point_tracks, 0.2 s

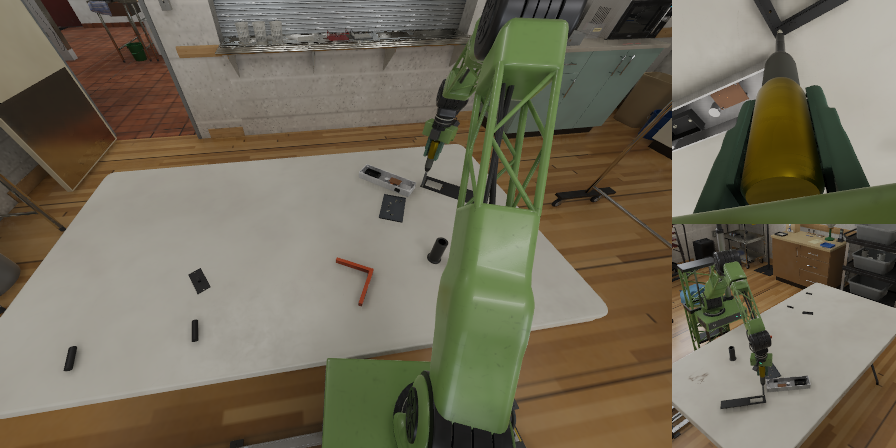R 386 -271 1036, -5 71 70, 72 51 -47, 34. Base. Head 2 48. Camera 747, 0 -67 -74
0: (439.3, 128.2, 0.952)
1: (423.4, 154.2, 1.048)
2: (435.2, 159.4, 1.023)
base: (0.000, 0.000, 0.000)
head: (0.034, 0.836)

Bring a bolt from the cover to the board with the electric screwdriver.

0: (439.4, 127.6, 0.951)
1: (424.6, 154.2, 1.044)
2: (434.4, 158.4, 1.024)
